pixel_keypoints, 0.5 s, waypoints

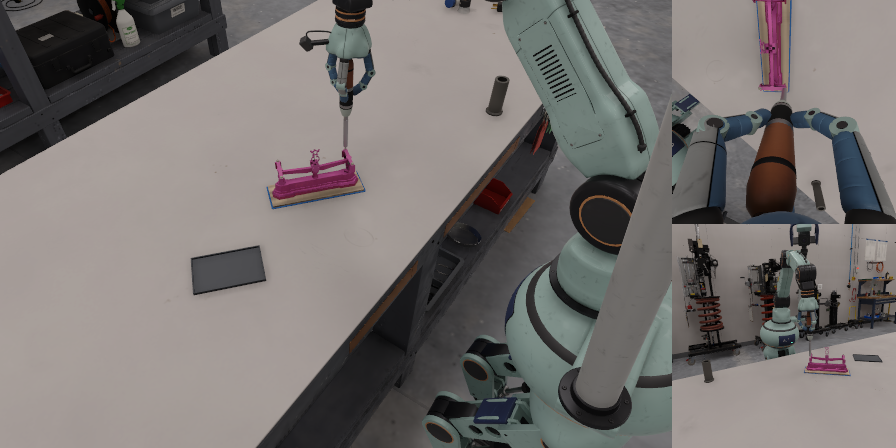R 24 -289 1099, -2 73 69, 25 -66 71, 22, tips 0 -25 144, 15 8 142, -14 7 142. Base. Camera 836, -1 -69 -73

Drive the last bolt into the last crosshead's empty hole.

R512218498509304503511295494t500529483i481484485m519483485 B500500500
